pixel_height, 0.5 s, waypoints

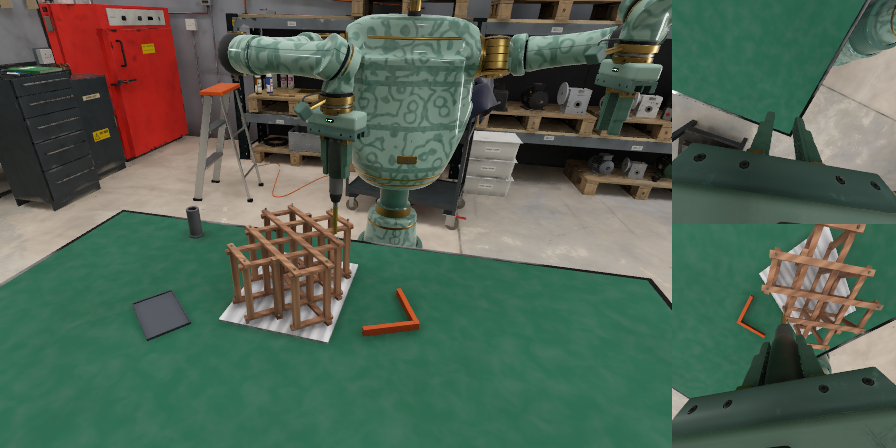R 5 276 763, 1 100 1, -84 0 54, 34. L 556 182 785, 0 100 0, 3 0 100, 26. Base. Camera 628, 1 47 88, 100 -2 0

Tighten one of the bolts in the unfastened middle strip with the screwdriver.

R337169347501500500490 L608125447 B500500500
